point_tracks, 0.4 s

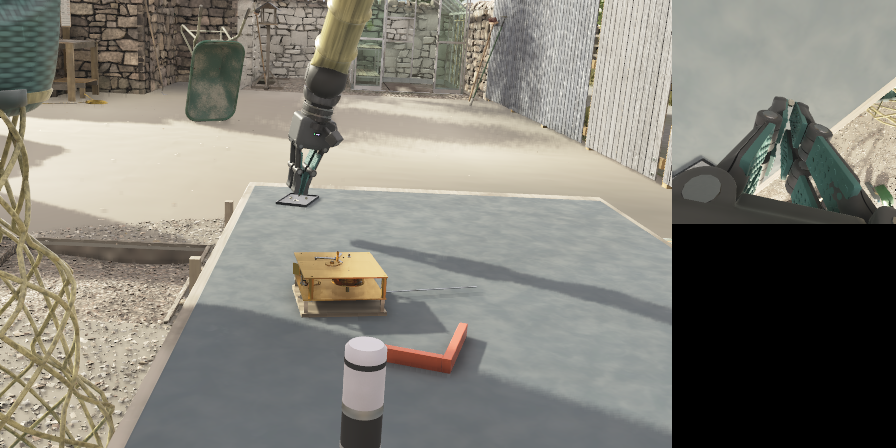R -80 -87 1569, -26 91 33, -88 -8 -47, 6. Camera 428, 5 -96 -26
0: (311.6, 128.1, 1.529)
1: (302.9, 182.6, 1.575)
2: (291.7, 181.3, 1.563)

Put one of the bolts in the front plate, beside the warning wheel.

0: (308.0, 128.0, 1.457)
1: (302.5, 188.4, 1.479)
2: (293.1, 187.2, 1.472)
